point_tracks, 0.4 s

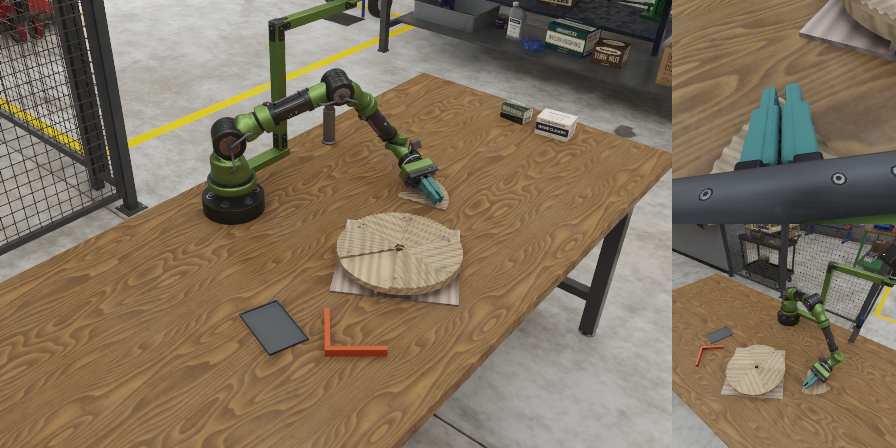R 280 -73 1963, 48 75 -45, -86 29 -43, 6. Camera 1079, 2 -82 -57
0: (413.1, 165.6, 2.017)
1: (439.8, 195.3, 1.969)
2: (432.3, 197.8, 1.957)

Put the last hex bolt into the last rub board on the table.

0: (412.5, 166.0, 2.017)
1: (438.8, 195.8, 1.968)
2: (432.0, 198.2, 1.958)
